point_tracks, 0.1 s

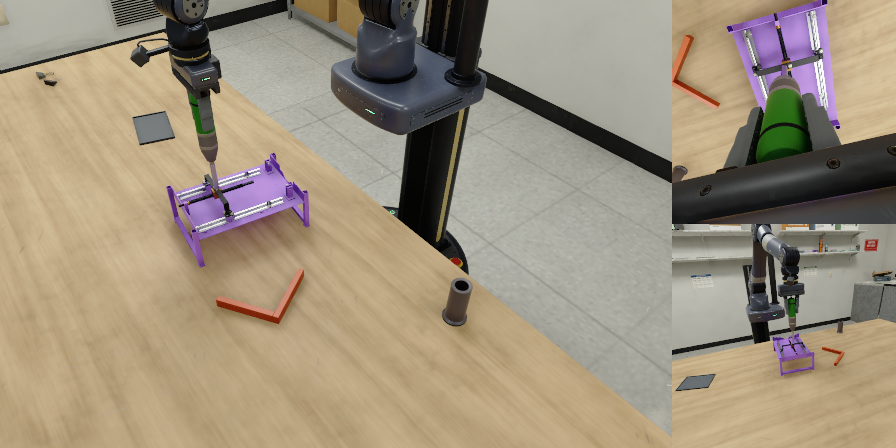R -252 -199 1034, -1 74 68, -55 -57 61, 37. Base. Camera 842, 1 -74 -67
0: (190.7, 57.9, 0.953)
1: (207.8, 124.4, 1.017)
2: (195.9, 111.0, 1.052)
base: (0.000, 0.000, 0.000)

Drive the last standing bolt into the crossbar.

0: (191.1, 59.0, 0.955)
1: (204.1, 120.9, 1.030)
2: (199.9, 116.2, 1.042)
